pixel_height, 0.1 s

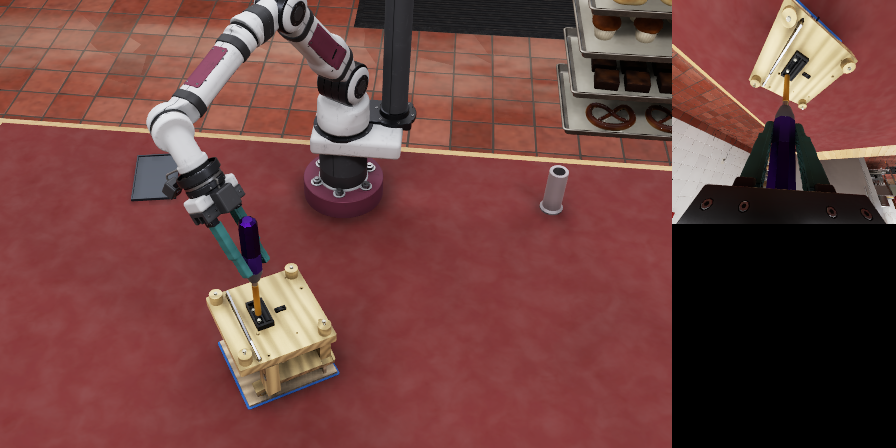R -139 952 888, 45 82 -35, 61 0 79, 29. Camera 1224, -1 70 71, 100 1 0

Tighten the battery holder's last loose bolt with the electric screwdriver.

R252263267500500500471
